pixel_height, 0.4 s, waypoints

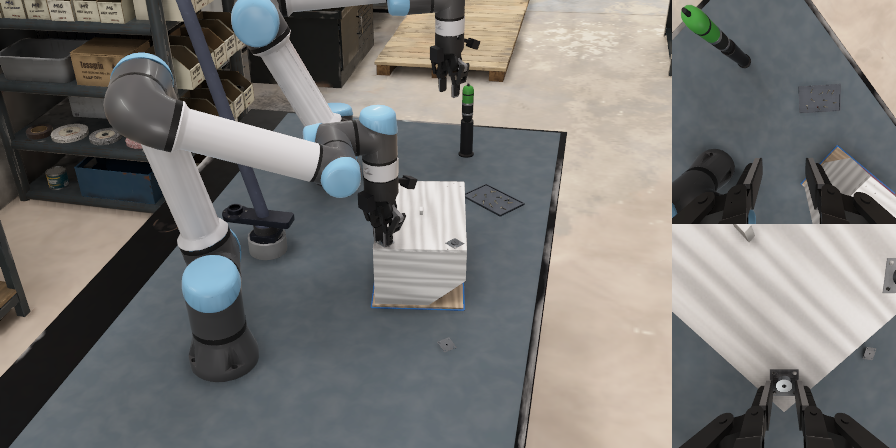R 50 956 1489, 1 100 0, 62 0 -78, 24. L 256 823 1995, 1 100 1, 54 0 -84, 46. Camera 1143, -3 53 85, 100 6 0

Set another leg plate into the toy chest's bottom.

R382226204500501500504 L448085319499499501500
